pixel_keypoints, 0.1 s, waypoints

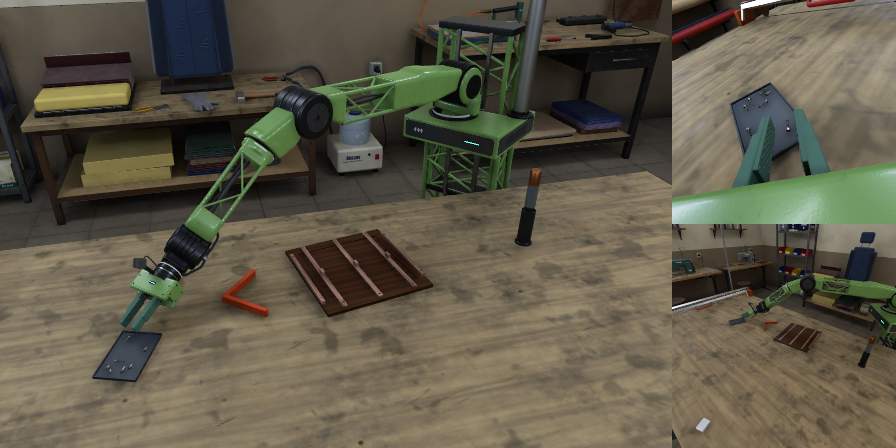R -474 237 1276, -44 75 -50, -88 -23 42, 26. Base. Camera 874, -1 -87 -50

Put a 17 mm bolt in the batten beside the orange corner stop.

R323591499298657501286649498 B500500500
